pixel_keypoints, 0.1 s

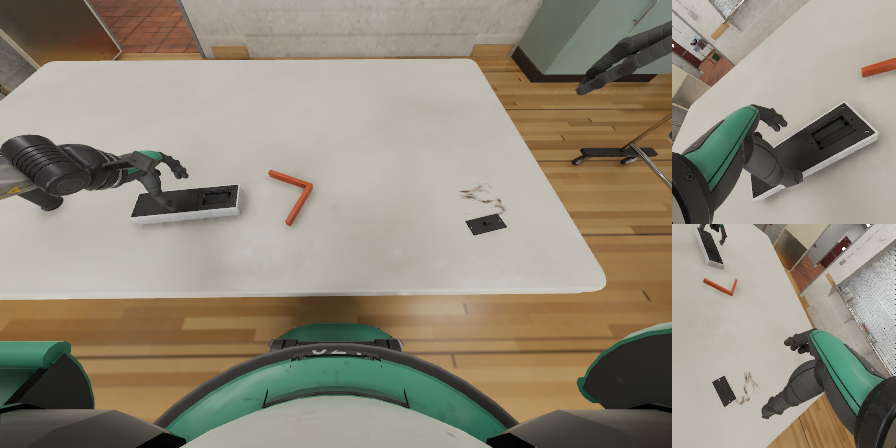R 388 -153 291, -3 39 92, -72 -65 25, 96, tips 15 -12 123, 22 106 124, 4 106 125, -12 107 122, -28 104 102. L -374 -81 523, 4 46 89, 10 88 -46, 76, tips 15 -1 125, 24 -92 126, 7 -93 126, -10 -40 66, -21 -39 60. Base. Head 0 52. Camera 494, 0 -49 -87

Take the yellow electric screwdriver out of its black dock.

R909151489824360534740289487t500500500i500500500m500500500r500499500l500500500 L276363407321457425332409426t500500500i500501500m500500500r500500500l500500500 B500500500 E501500
